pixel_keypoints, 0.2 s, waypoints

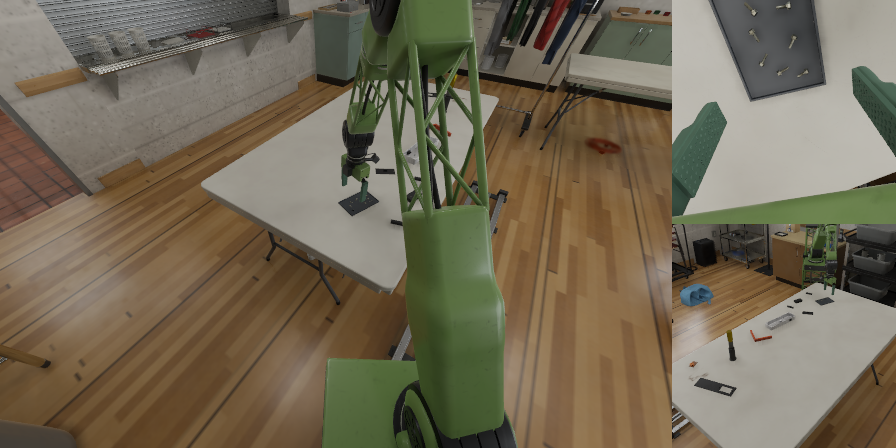R 68 -132 997, -1 66 75, 58 61 -54, 104. Base. Head 2 48. Camera 744, 0 -67 -74

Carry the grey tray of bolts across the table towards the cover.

R518410501
